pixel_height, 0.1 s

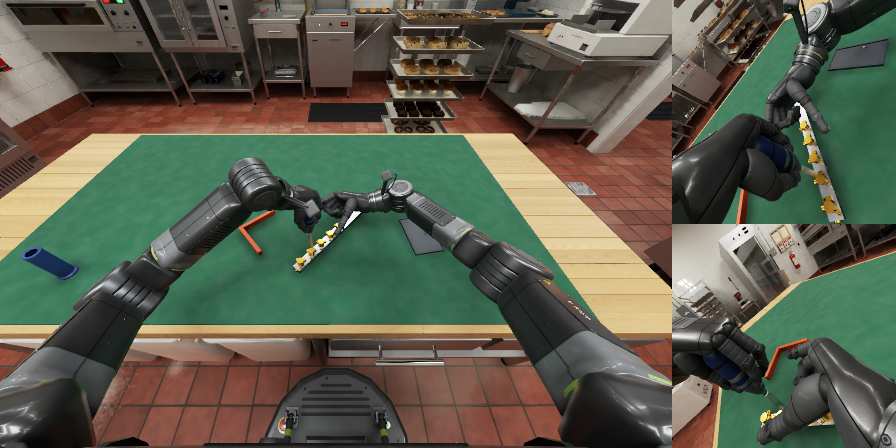R -33 470 418, -72 31 -61, -65 0 76, 72, tips 15 -12 123, 15 106 124, 6 44 74, -10 40 66, -21 39 58. L -71 445 384, 1 100 -1, -50 0 -87, 24, tips 18 -26 124, 24 -64 125, 6 -66 125, -10 -43 56, -22 -42 50. Base. Head 0 46. Camera 588, 0 76 65, 100 0 0

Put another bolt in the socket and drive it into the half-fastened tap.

R323218118500500500497t500504501i500497501m500500500r500500499l500500501 L308221144500500500485t501466487i497515495m500516494r500500500l500500500 B500500500
